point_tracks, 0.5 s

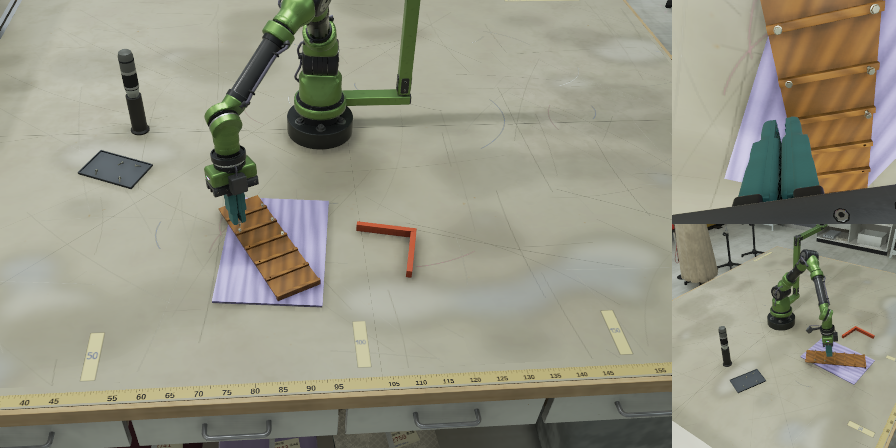R -206 -17 1465, 4 82 57, 87 -30 38, 6. Camera 1079, 2 -73 -68
0: (229.0, 164.7, 1.397)
1: (230.4, 216.7, 1.460)
2: (242.0, 213.0, 1.470)

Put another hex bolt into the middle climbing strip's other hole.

0: (236.5, 172.9, 1.402)
1: (239.9, 226.1, 1.459)
2: (250.4, 222.7, 1.468)
